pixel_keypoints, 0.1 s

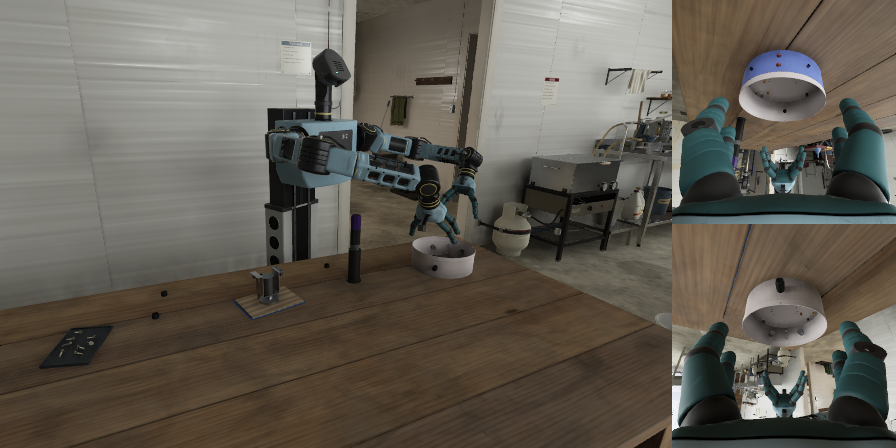R 304 24 1230, 27 64 72, -87 -17 47, 112, tips 19 -66 131, 19 66 131, -19 66 131, -19 -66 131. L 450 -49 1468, -30 92 -23, 86 17 -47, 112, tips 19 66 131, 19 -66 131, -19 -66 131, -19 66 131. Base. Camera 1320, 2 -95 -30

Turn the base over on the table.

R593474502615518503577507500t500505500i500495500m500495500r500505500 L627438501636484503603477500t500495500i500505500m500505500r500495500 B500500500
